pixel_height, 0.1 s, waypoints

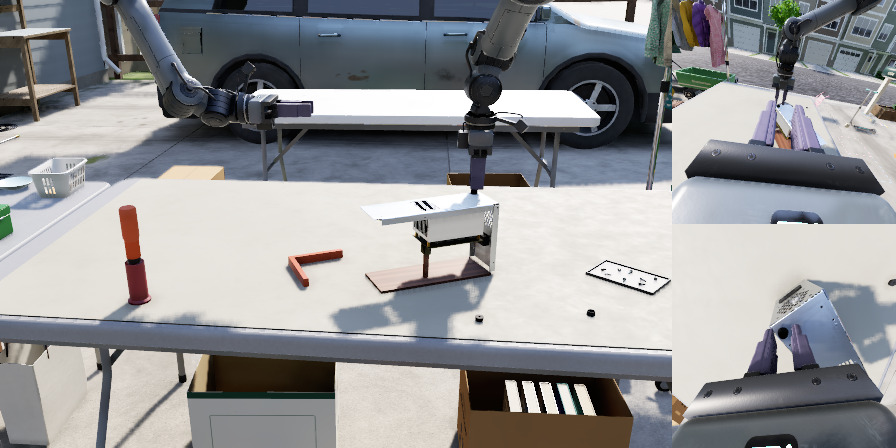R 306 445 1419, 0 100 0, -13 0 -99, 24. L -70 286 1475, 99 0 -12, -12 0 -99, 24. Base. Camera 642, -1 36 93, 100 2 0

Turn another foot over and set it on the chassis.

R483174215501499500500 L306108356500501501500 B500500500
